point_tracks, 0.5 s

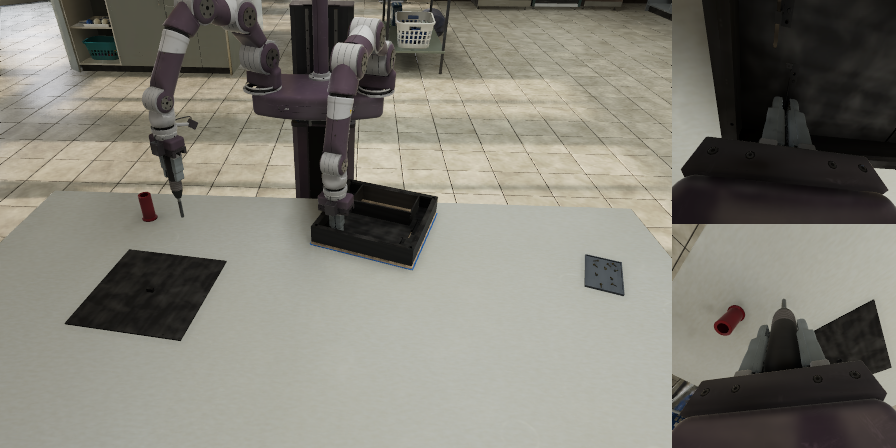R -476 -146 1422, 0 82 57, 84 31 -45, 35. L 4 16 1465, 5 82 57, 92 19 -35, 8. Base. Camera 877, 0 -83 -56
0: (164.9, 135.3, 1.354)
1: (166.5, 170.7, 1.434)
2: (179.3, 175.7, 1.410)
10: (334.5, 194.5, 1.396)
11: (340.6, 229.3, 1.460)
12: (332.3, 227.4, 1.470)
base: (0.000, 0.000, 0.000)

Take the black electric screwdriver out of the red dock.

0: (164.9, 134.9, 1.353)
1: (167.6, 170.8, 1.431)
2: (178.1, 174.9, 1.411)
10: (334.7, 188.1, 1.385)
11: (341.0, 223.5, 1.448)
12: (332.2, 221.6, 1.458)
